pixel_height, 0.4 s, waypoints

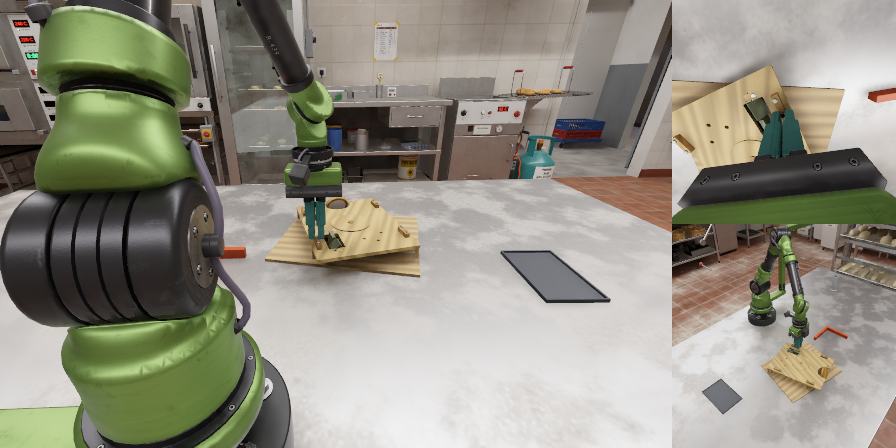R -40 257 519, 0 100 0, -100 0 -3, 6. Camera 314, -1 43 90, 100 1 0

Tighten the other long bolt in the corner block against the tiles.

R317230057500573499498
